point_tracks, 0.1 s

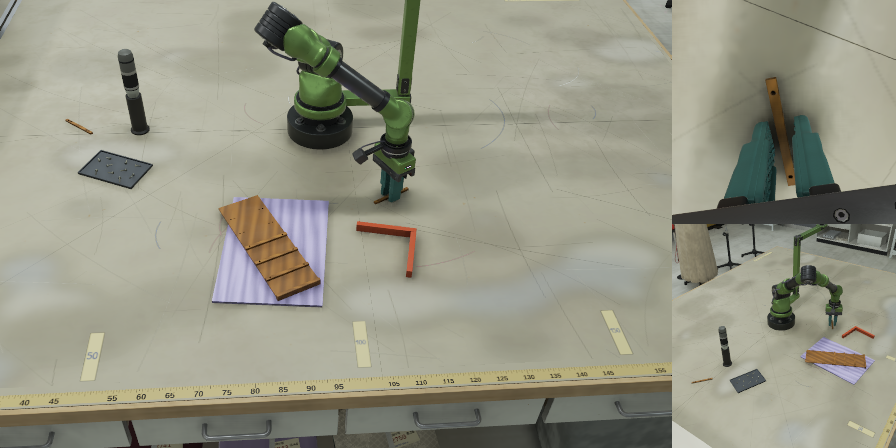R 128 -74 1644, -3 73 68, -56 -58 59, 19. Camera 1079, 2 -73 -68
0: (394.0, 150.3, 1.562)
1: (394.8, 196.1, 1.632)
2: (384.6, 186.9, 1.656)

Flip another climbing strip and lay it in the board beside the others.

0: (394.0, 151.0, 1.563)
1: (392.3, 194.4, 1.639)
2: (387.1, 189.7, 1.651)
